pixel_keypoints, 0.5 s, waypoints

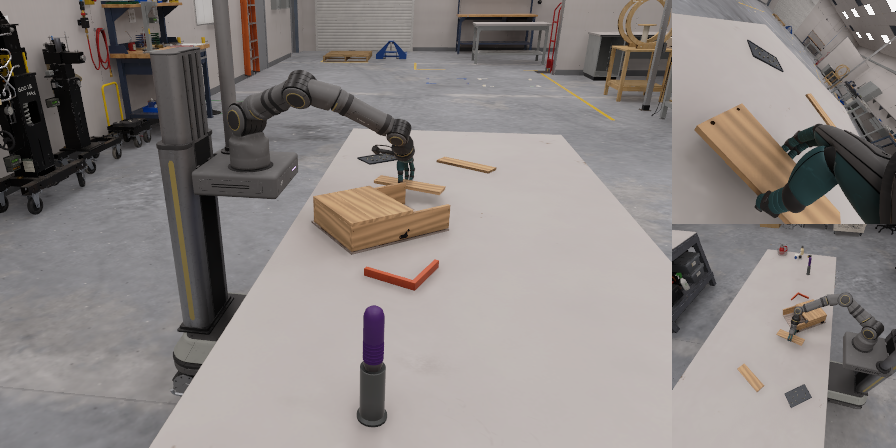R 222 -137 1720, 1 92 40, 45 -36 82, 56, tips 13 5 105, 18 74 105, 4 75 105. Base. Camera 607, -1 -92 -40

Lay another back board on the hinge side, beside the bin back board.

R569380499564438503570430496t501521498i500484499m500492499 B500500500
